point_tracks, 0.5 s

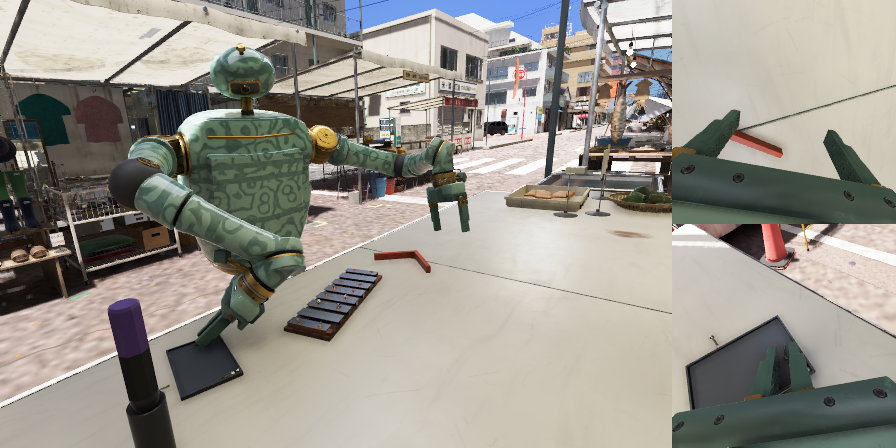R -246 211 648, -71 70 0, -23 -23 94, 13. L 323 9 975, 17 98 8, 38 1 -93, 105. Base. Camera 374, -5 -97 -25
0: (249.4, 290.2, 0.648)
1: (202.9, 340.1, 0.632)
2: (205.1, 330.6, 0.664)
10: (443.4, 183.9, 0.965)
11: (465.6, 226.4, 0.917)
12: (435.3, 225.7, 1.032)
base: (0.000, 0.000, 0.000)

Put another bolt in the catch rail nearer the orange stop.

0: (249.5, 291.5, 0.649)
1: (203.1, 341.5, 0.633)
2: (205.2, 331.9, 0.664)
